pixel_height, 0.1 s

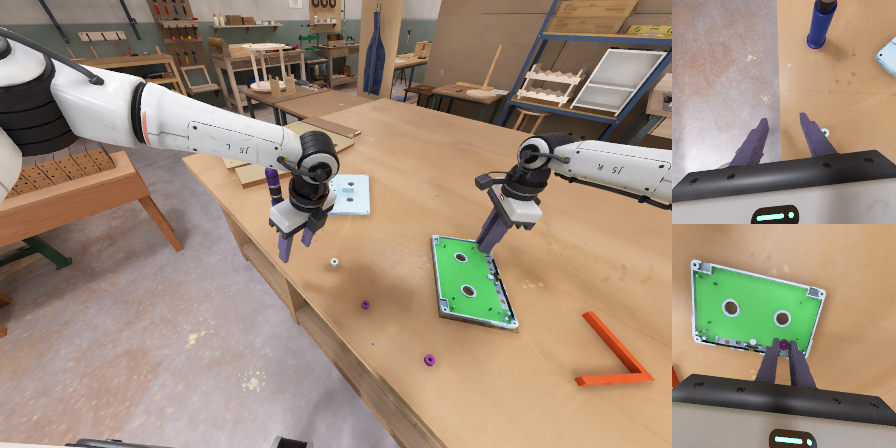R 391 443 396, 2 100 1, 16 -1 99, 18. L -96 406 349, -26 96 13, 65 7 76, 58. Base. Camera 514, 0 68 73, 100 0 0

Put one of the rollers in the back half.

R478240058500506503495 L313247092506493500484 B500500500
